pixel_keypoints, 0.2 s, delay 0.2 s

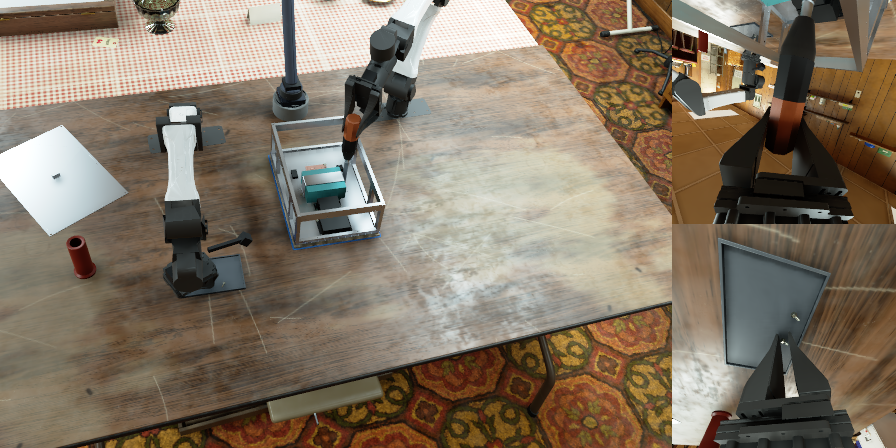R -284 131 1530, -9 62 78, 63 64 -43, 12. L 36 -220 1599, -44 84 -31, 90 40 -20, 34. Camera 2071, 9 -62 -78

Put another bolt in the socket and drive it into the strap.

R371538500370578500378592500 L536300500522365501505354500
